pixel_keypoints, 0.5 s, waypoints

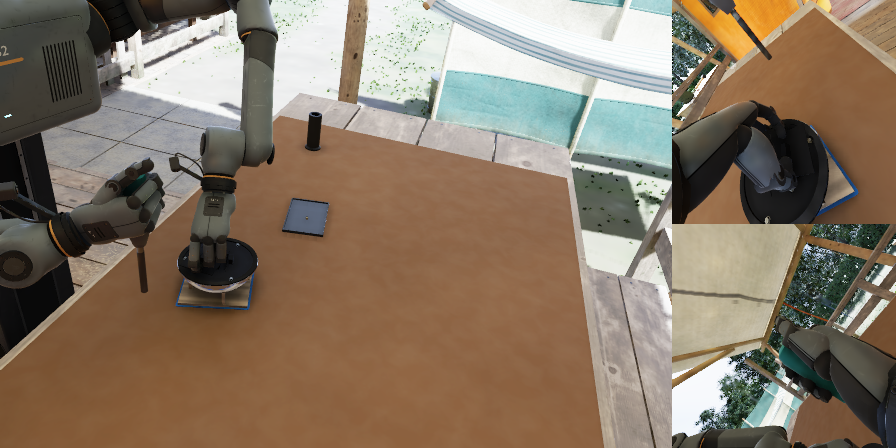R -258 -79 791, 47 -70 54, 86 21 -47, 0, tips 69 94 78, 24 36 85, 6 25 71, -12 22 63. L -247 73 1033, -10 83 55, -3 -56 83, 17, tips 17 -24 107, 26 -69 109, 6 -44 75, -13 -40 67. Base. Camera 1478, 10 -83 -55

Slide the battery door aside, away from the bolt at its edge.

R266502499319415500328419500t498501501i500499494m500501495r500503495 L368476500372548498369562502t500495500i499505500m500500499r500500500 B500500500
